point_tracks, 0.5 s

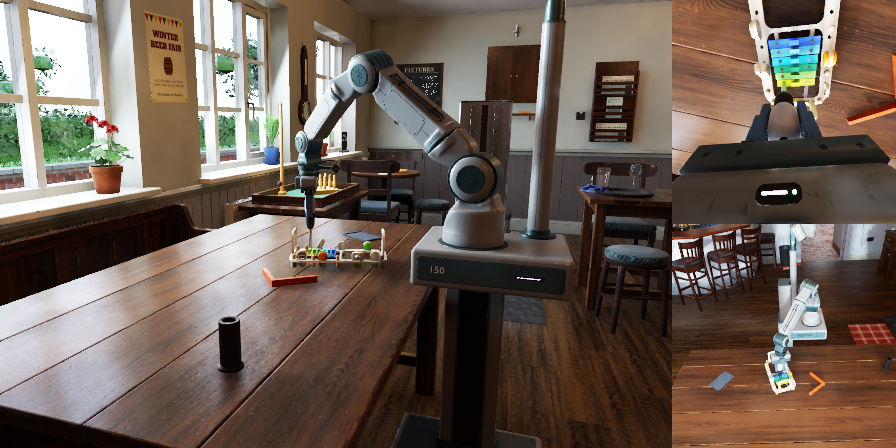R -84 -40 1643, 0 96 28, -4 28 -96, 34. Base. Camera 444, 0 -98 -19
0: (308.5, 173.8, 1.609)
1: (309.8, 208.3, 1.669)
2: (308.3, 212.7, 1.617)
base: (0.000, 0.000, 0.000)

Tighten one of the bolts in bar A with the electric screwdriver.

0: (306.0, 182.2, 1.536)
1: (308.1, 213.7, 1.612)
2: (307.5, 217.2, 1.595)
